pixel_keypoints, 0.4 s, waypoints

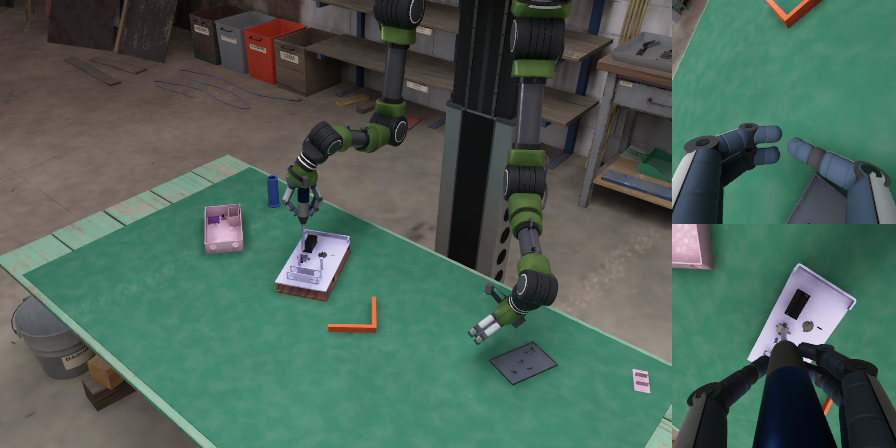R -98 -40 1913, -1 83 56, 95 -16 25, 26, tips 0 -21 144, 12 23 146, -12 21 146. L 354 290 1652, -66 64 39, 49 -3 87, 5, tips 0 12 129, 12 -11 131, -12 -11 130. Base. Camera 1231, -1 -84 -55

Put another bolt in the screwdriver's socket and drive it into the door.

R465427502461482503471479501t500520492i500483494m500487496 L684633489660677499651676502t500500500i500500500m500500500 B500500500
